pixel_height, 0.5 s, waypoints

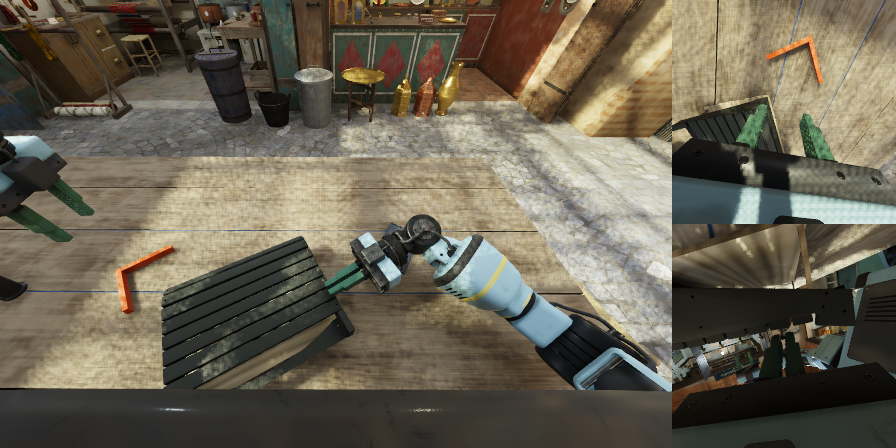R -6 417 188, -87 20 -46, 47 0 -88, 6. L -437 281 240, 0 100 0, -6 0 100, 46. Base. Head 0 50. Camera 537, 0 77 64, 100 0 0

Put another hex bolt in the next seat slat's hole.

R332287116499500502494 E500500
